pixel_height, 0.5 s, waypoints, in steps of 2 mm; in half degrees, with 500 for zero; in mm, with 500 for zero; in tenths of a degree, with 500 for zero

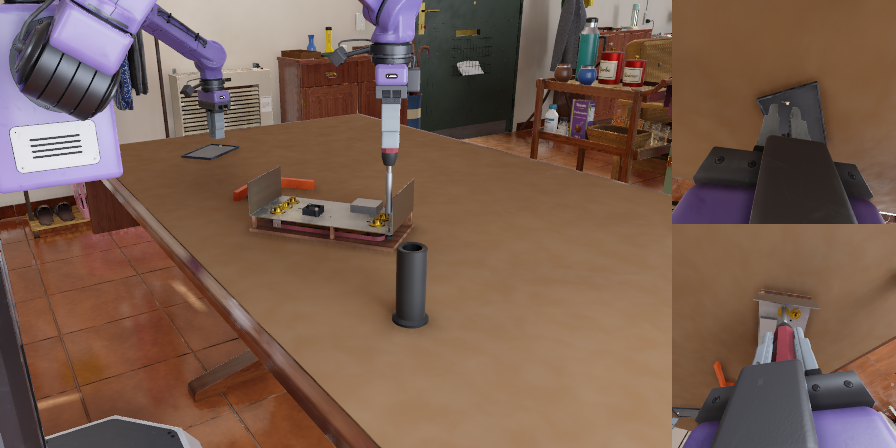R 87 219 992, 0 100 1, -7 1 -100, 28. L -345 352 1691, 0 100 -1, 66 -1 -75, 17. Base. Camera 1155, -1 35 94, 100 2 0

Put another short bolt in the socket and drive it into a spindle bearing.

R390138467500500500472 L216133401 B500500500
